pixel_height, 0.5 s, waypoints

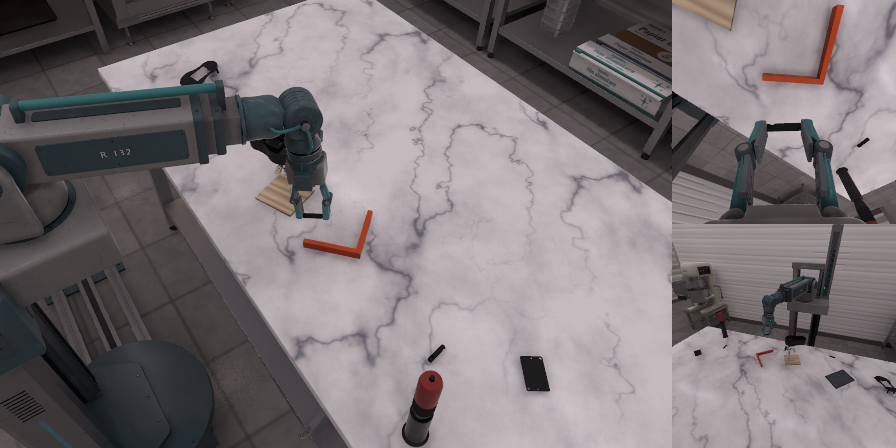R -48 814 730, 7 99 -10, 99 -8 -12, 42. Base. Camera 972, 0 76 65, 100 0 0

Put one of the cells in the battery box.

R291141230511534502495 B500500500
